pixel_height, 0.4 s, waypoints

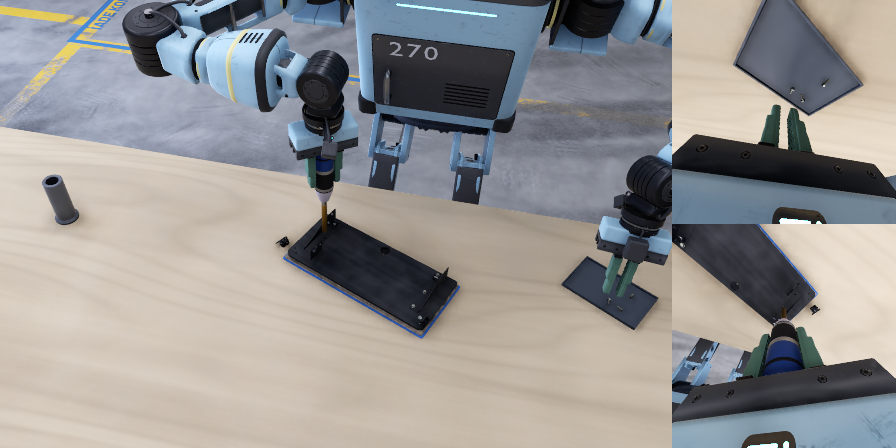R -18 778 861, 0 100 1, -93 0 -35, 35. L 505 904 708, -14 93 -34, 95 3 -30, 12. Base. Camera 959, 0 72 69, 100 -1 0

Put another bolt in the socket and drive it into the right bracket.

R323175182501499500490 L616288051498503497500 B500500500
